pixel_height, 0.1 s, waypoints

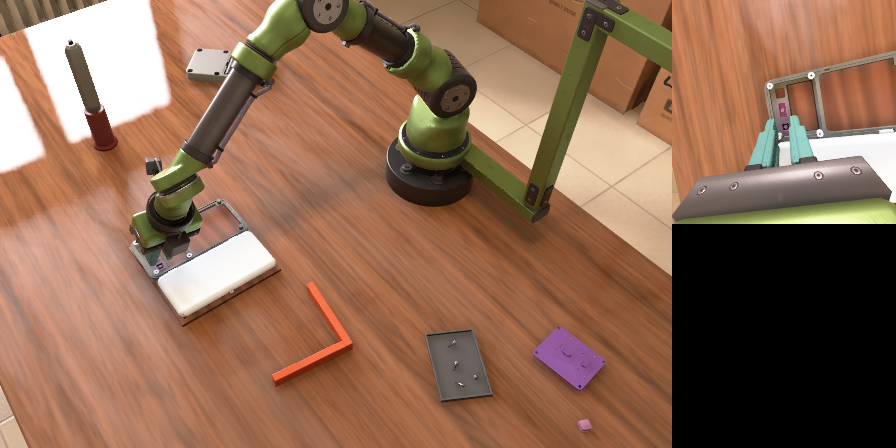R -291 866 683, -33 93 17, 79 17 59, 19. Camera 912, 0 76 65, 100 0 0

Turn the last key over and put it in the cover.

R177250076500500500500
